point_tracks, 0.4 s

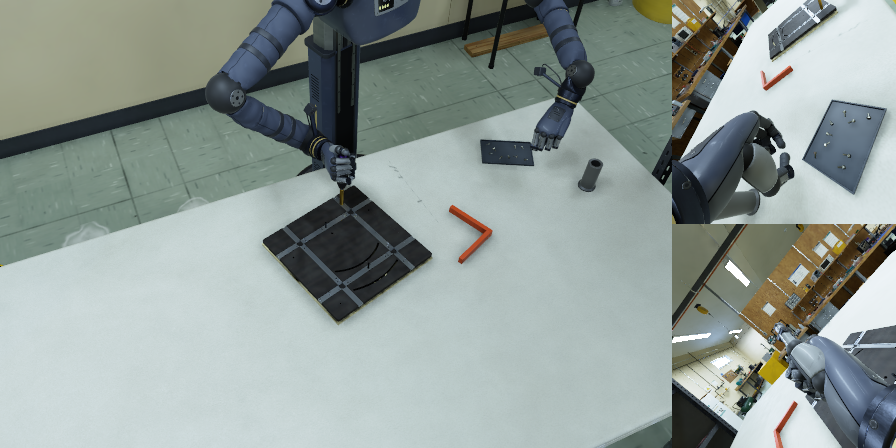R 77 -155 1670, 96 13 -24, -27 60 -75, 0, tips 66 95 80, 21 34 66, 6 30 59, -11 27 54, -28 40 72. L 569 -215 1870, 0 64 77, 61 -60 51, 0, tips 18 -36 106, 18 -58 107, 6 -43 74, -10 -40 66, -21 -39 60. Base. Camera 1369, 0 -64 -77
0: (319.9, 155.9, 1.699)
1: (366.7, 158.7, 1.677)
2: (364.9, 162.9, 1.662)
3: (0.066, 0.095, 0.080)
4: (0.021, 0.034, 0.066)
5: (0.006, 0.030, 0.059)
6: (-0.011, 0.027, 0.054)
7: (-0.028, 0.040, 0.072)
10: (548.9, 113.2, 1.778)
11: (539.8, 144.2, 1.875)
12: (536.5, 148.1, 1.865)
13: (0.018, -0.036, 0.106)
14: (0.018, -0.058, 0.107)
15: (0.006, -0.043, 0.074)
16: (-0.010, -0.040, 0.066)
17: (-0.021, -0.039, 0.060)
base: (0.000, 0.000, 0.000)

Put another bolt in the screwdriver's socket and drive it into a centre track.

0: (319.1, 153.0, 1.691)
1: (366.1, 155.3, 1.668)
2: (364.1, 159.6, 1.653)
3: (0.064, 0.096, 0.080)
4: (0.021, 0.034, 0.062)
5: (0.005, 0.032, 0.059)
6: (-0.011, 0.028, 0.051)
7: (-0.028, 0.040, 0.070)
10: (548.9, 113.5, 1.778)
11: (539.8, 144.4, 1.875)
12: (536.5, 148.4, 1.865)
16: (-0.010, -0.040, 0.065)
